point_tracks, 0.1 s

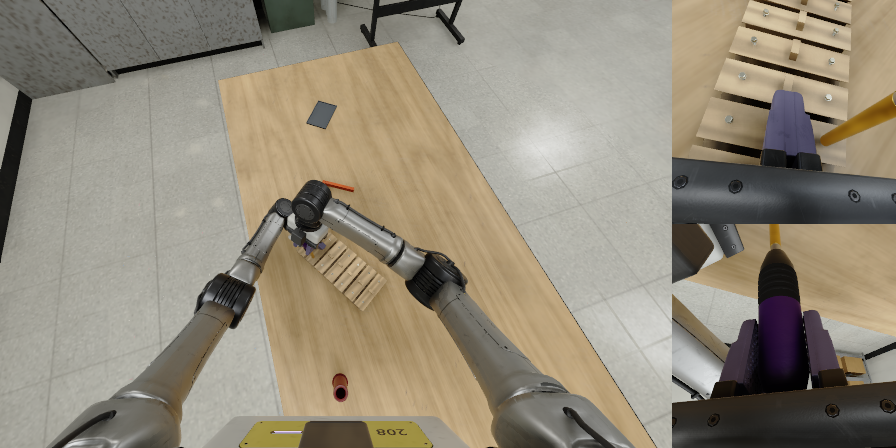R -86 56 666, -19 61 77, 83 52 -21, 32. L -53 74 822, 73 65 21, -59 75 -29, 0. Base. Head 0 69. Camera 1614, 0 -37 -93
0: (308.6, 215.6, 0.574)
1: (296.7, 238.1, 0.672)
2: (311.5, 248.1, 0.661)
10: (292.9, 221.8, 0.797)
11: (317.9, 246.8, 0.819)
12: (321.4, 242.3, 0.824)
base: (0.000, 0.000, 0.000)
head: (0.000, 1.196)

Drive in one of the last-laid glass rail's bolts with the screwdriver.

0: (308.7, 215.9, 0.575)
1: (301.3, 241.3, 0.669)
2: (307.2, 245.3, 0.665)
10: (293.1, 222.0, 0.801)
11: (318.0, 246.9, 0.823)
12: (321.5, 242.4, 0.829)
